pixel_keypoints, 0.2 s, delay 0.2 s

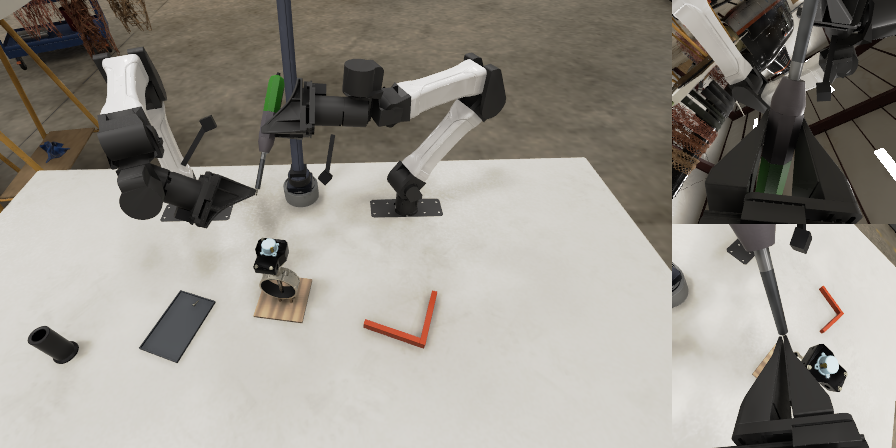R -170 -66 684, 81 30 50, 49 14 -86, 2. L -133 -181 684, -100 -1 -7, 7 7 -100, 30. Camera 717, -3 -66 -75

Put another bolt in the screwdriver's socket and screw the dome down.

R350414500410448509415449492 L493364500431358508434364493
